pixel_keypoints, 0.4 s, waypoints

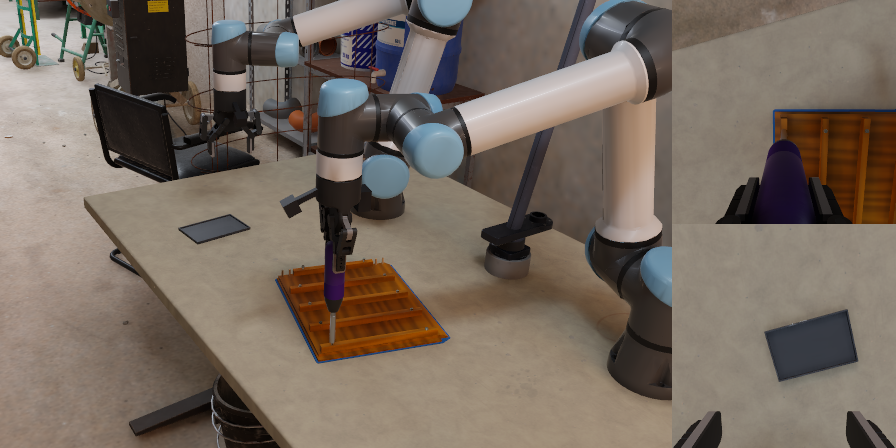R -250 -178 1733, -4 90 42, -92 14 -38, 84. L -1 51 1245, -4 90 44, -31 -43 85, 36. Camera 1547, 4 -90 -43

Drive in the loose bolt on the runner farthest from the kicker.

R394314500 L501450502494537498503555504
